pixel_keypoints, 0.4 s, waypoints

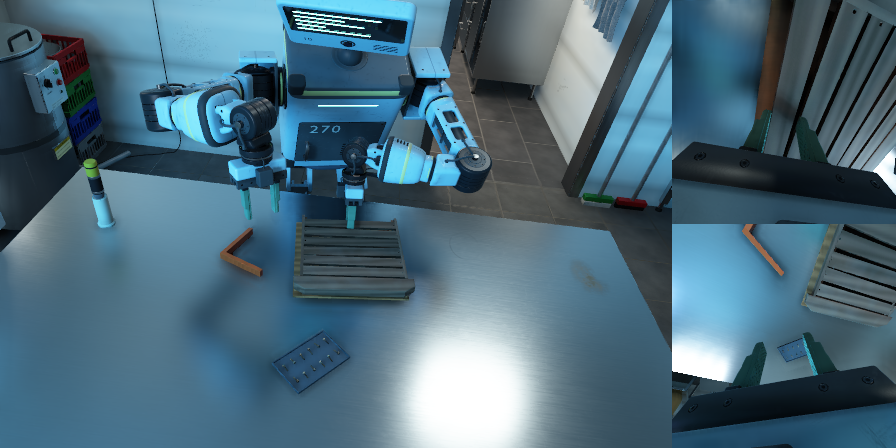R -163 -32 1089, 0 85 53, 87 -26 42, 52. L 41 -10 1440, -7 89 45, 5 45 -89, 36. Base. Camera 937, 7 -78 -63

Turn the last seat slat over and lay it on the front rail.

L518432496 B500500500
